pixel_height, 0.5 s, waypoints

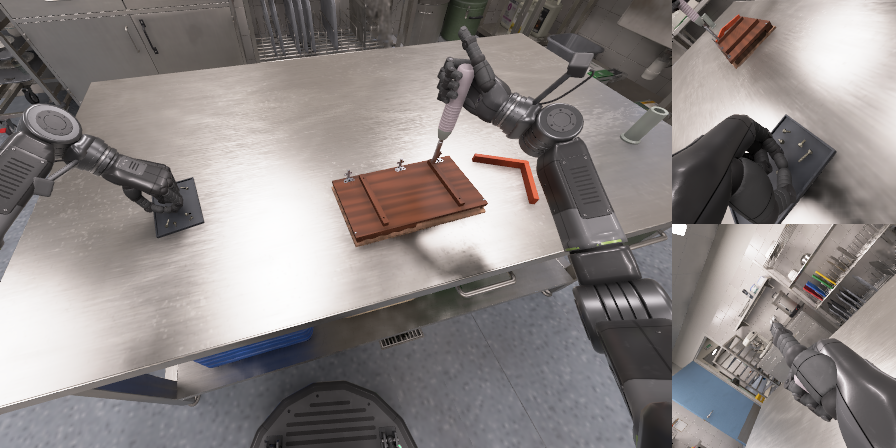R 179 247 511, -100 -9 3, 4 -8 100, 0, tips 67 94 79, 22 41 75, 5 38 73, -11 34 69, -28 43 74. L -364 481 372, 0 100 -3, -100 -1 -8, 0, tips 18 -39 106, 19 -52 108, 6 -43 71, -10 -40 63, -22 -40 57. Base. Camera 490, 1 81 58, 100 -1 0

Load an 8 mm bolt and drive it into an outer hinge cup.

R430074243502500498500t496502500i500501495m500501493r500502494l500500498 L166209020502505498500t500499499i500500500m500500500r500500500l501501502 B500500500
